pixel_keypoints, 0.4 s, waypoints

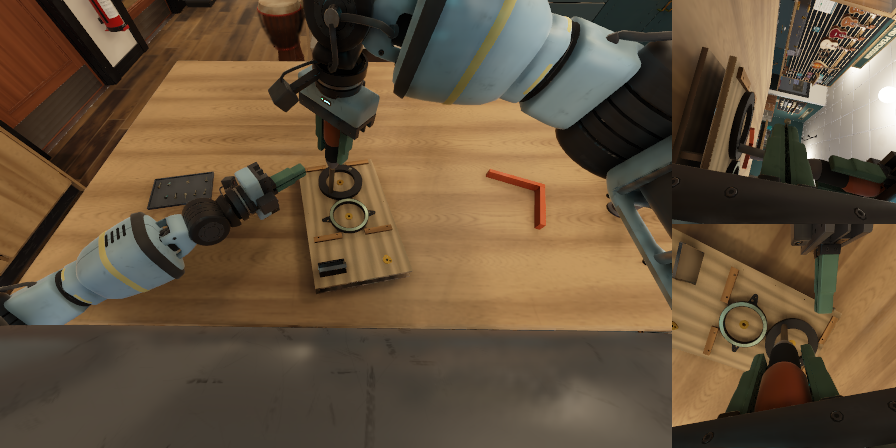R -6 -134 424, -7 45 89, -75 -61 25, 37. L -81 -114 511, 79 -52 32, 0 -51 -86, 2. Base. Camera 474, 0 -52 -86

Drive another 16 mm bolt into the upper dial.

R508306555508407543489387534 L413460502462416508464424497 B500500500
